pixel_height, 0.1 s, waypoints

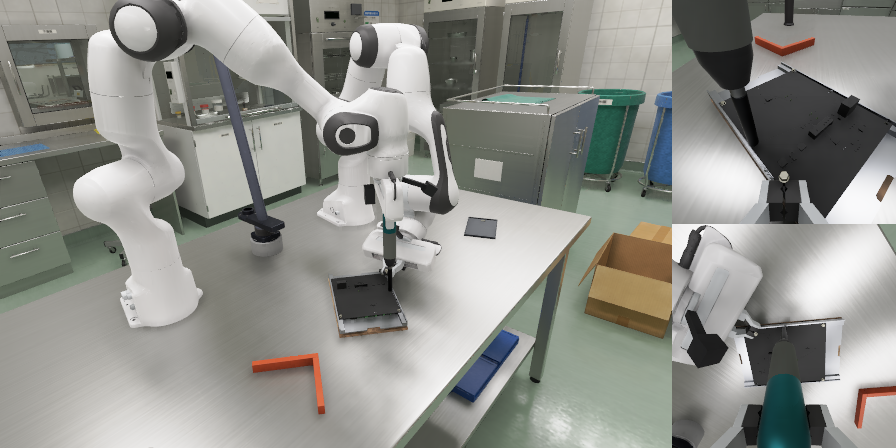R 100 368 841, 1 100 0, 3 0 -100, 31. L 110 544 905, -50 42 -75, -83 0 56, 2. Camera 585, -2 41 91, 100 5 0

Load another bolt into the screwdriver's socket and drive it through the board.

R386220212500500501469 L388271039500500500498
